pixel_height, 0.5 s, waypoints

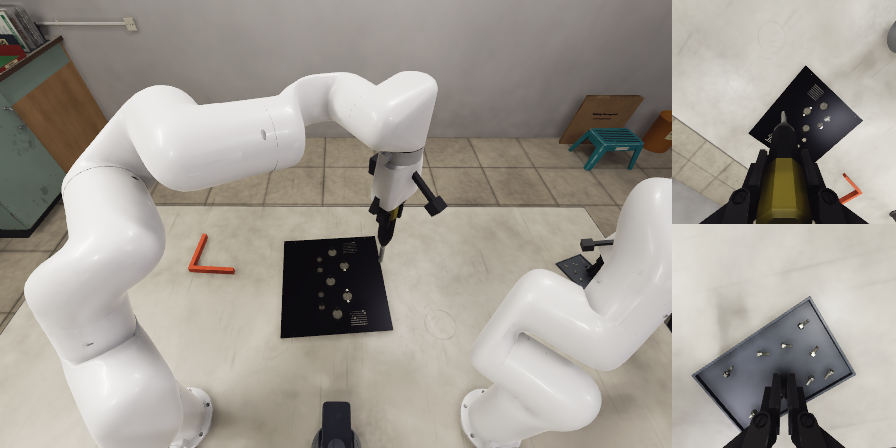R 740 771 504, -14 99 3, 22 0 98, 7. L 114 496 471, 0 100 -1, -71 0 -70, 33. Camera 806, 0 75 66, 100 0 0

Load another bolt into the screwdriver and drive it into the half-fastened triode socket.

R597270031500500500502 L389210311500500500467
